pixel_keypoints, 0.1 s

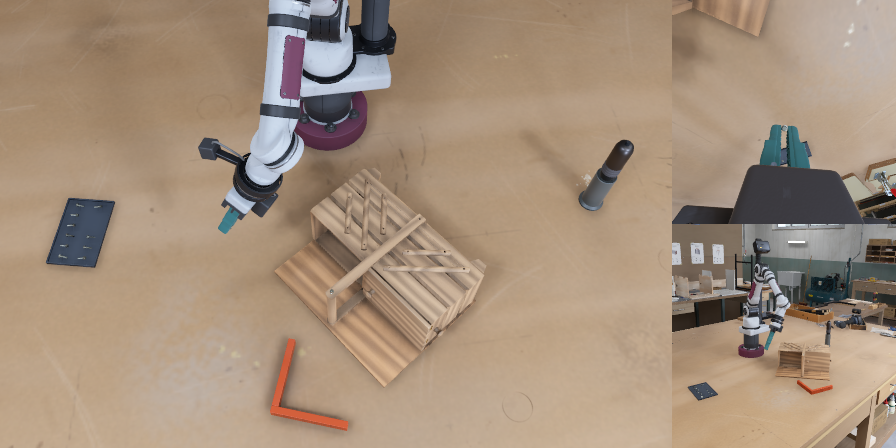R -180 -2 1046, -41 42 81, -46 67 -59, 6. Camera 1090, -1 -49 -87

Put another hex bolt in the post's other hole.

R440446495427495497420508500
